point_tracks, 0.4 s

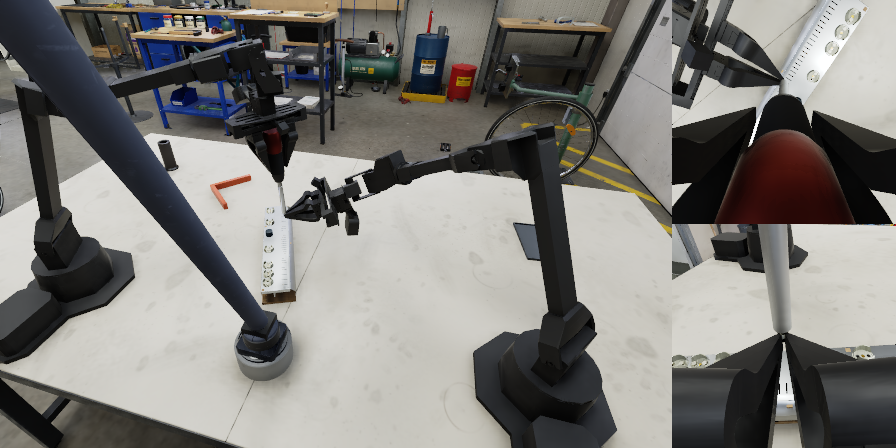R -104 -20 773, -92 37 12, -14 -60 79, 2. L -121 -123 692, 6 80 59, -82 38 -43, 35. Camera 571, 1 -80 -60
0: (337.8, 194.3, 0.759)
1: (289.1, 217.1, 0.765)
2: (288.8, 211.6, 0.782)
10: (264.6, 102.7, 0.620)
11: (263.0, 166.6, 0.680)
12: (287.0, 158.5, 0.704)

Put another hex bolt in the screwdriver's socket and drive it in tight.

0: (337.8, 193.7, 0.758)
1: (289.0, 216.3, 0.764)
2: (288.7, 211.2, 0.780)
10: (264.7, 102.6, 0.621)
11: (264.9, 165.1, 0.685)
12: (285.4, 159.9, 0.699)
